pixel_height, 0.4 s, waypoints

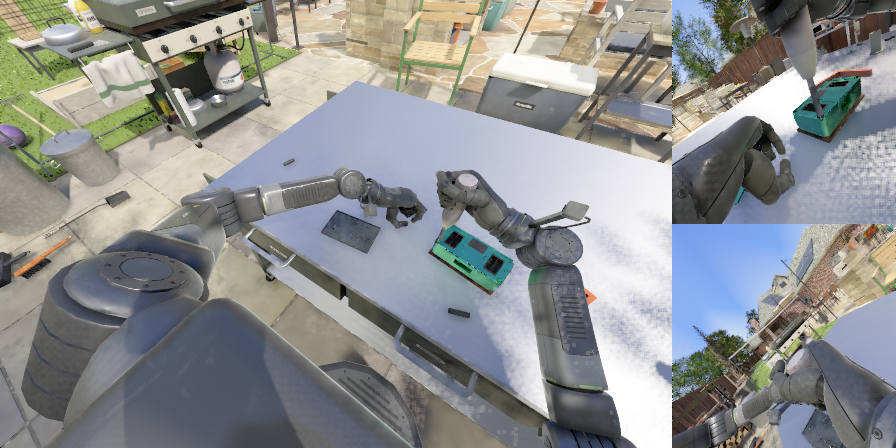R 166 342 342, -100 -1 9, 9 -21 97, 0, tips 36 64 103, 20 35 73, 6 33 73, -8 28 70, -21 27 69. L 185 553 416, 37 91 -17, -91 33 -25, 1, tips 18 -35 106, 18 -59 108, 6 -43 74, -10 -40 66, -21 -39 59. Base. Head 36 50. Camera 588, -3 79 61, 100 4 0

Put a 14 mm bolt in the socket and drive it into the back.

R428188244500500499500t498511494i500509479m499508480r499512480l499513477 L409223035500500500501t500500500i500500500m500500500r500500500l500500499 B500500500
